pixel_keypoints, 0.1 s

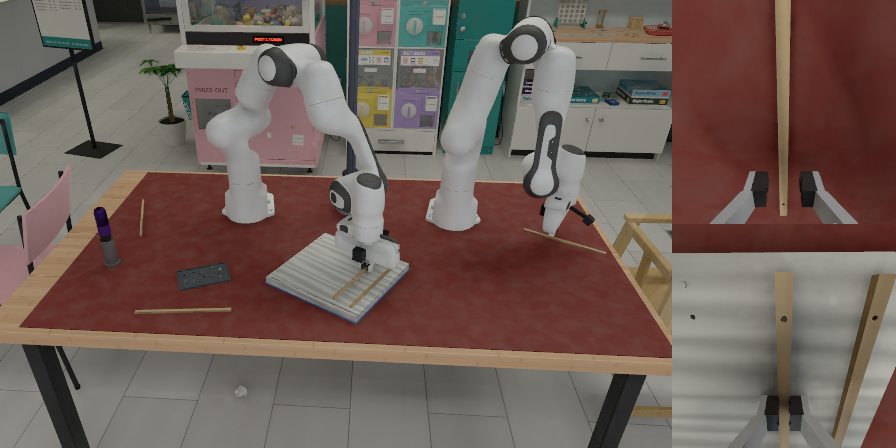R 89 123 1614, 0 86 52, 82 30 -49, 8. L 712 18 1794, 0 86 51, -56 43 -71, 26. Camera 973, 0 -86 -51

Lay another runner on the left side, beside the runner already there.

R530510501526561500532563502 L723458500714511500717502500
